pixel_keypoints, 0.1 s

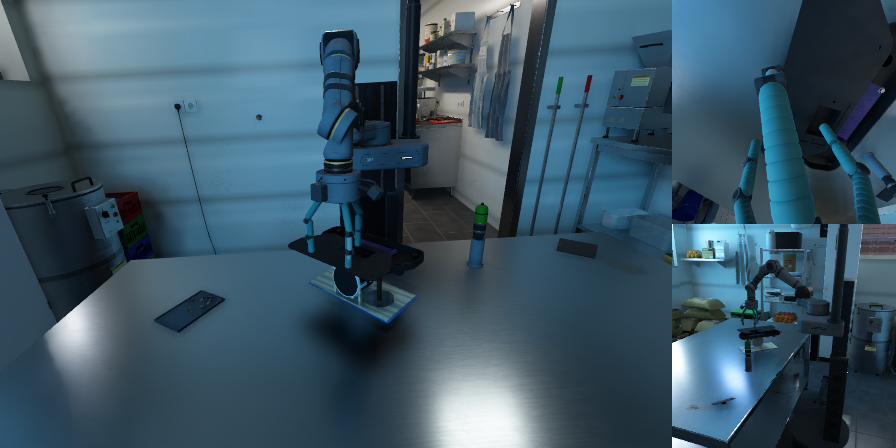R 8 71 772, 1 94 34, -29 -32 90, 122. Base. Camera 512, -5 -93 -37

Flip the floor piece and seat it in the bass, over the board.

R502475503512566503494529503 B500500500
